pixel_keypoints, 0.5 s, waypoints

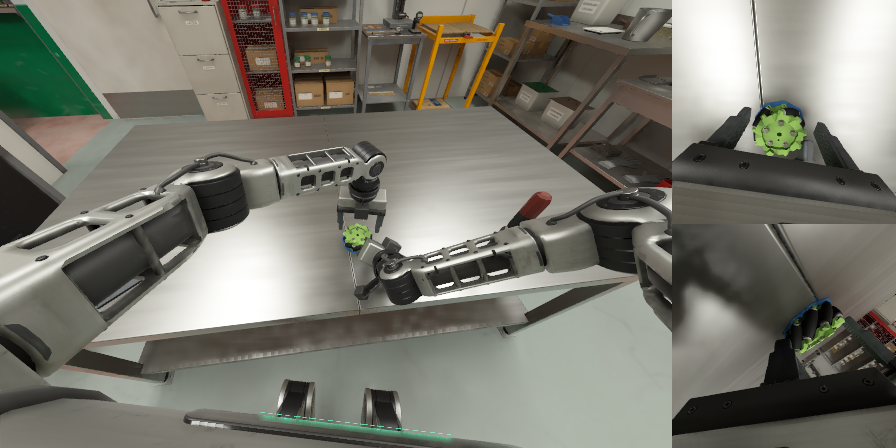R 103 56 597, -5 -22 97, -89 -44 -14, 0. L 63 6 613, 0 64 77, 99 8 -7, 88. Base. Head 5 50. Camera 513, 0 -64 -77

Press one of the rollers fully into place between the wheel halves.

R550557491542532493535528493 L526453501542504501502499500 B500500500
